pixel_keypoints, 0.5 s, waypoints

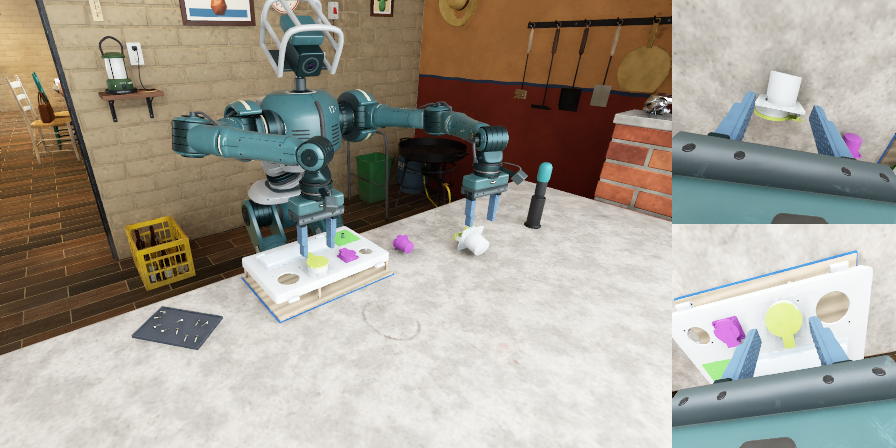R -41 49 852, 0 90 43, -83 24 -51, 58. L 379 -14 1011, 3 91 41, -90 20 -38, 65. Base. Camera 530, -1 -90 -43

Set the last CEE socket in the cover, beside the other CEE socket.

L645466529628533527651523527 B500500500
